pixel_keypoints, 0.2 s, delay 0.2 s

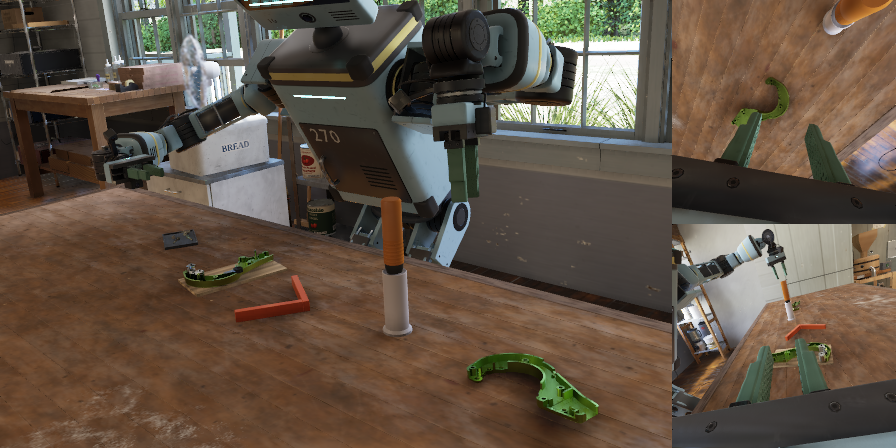R -418 -115 1544, 71 16 -68, -70 27 -67, 26. L 181 -46 946, 9 99 13, 45 -15 88, 49. Base. Camera 1264, -7 -95 -30

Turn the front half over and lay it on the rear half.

R291415500325421498309427501 L663406472680525477659544485
